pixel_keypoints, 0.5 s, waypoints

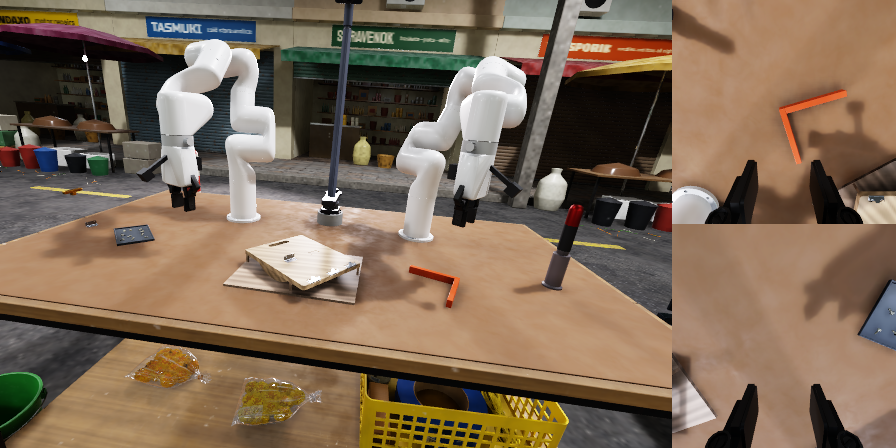R -425 -65 868, -6 95 31, -85 -22 48, 46. L 317 -22 768, -7 95 32, -70 18 -69, 46. Camera 391, 7 -95 -32

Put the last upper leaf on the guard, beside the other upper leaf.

R302391549306457535308450560 L637412500
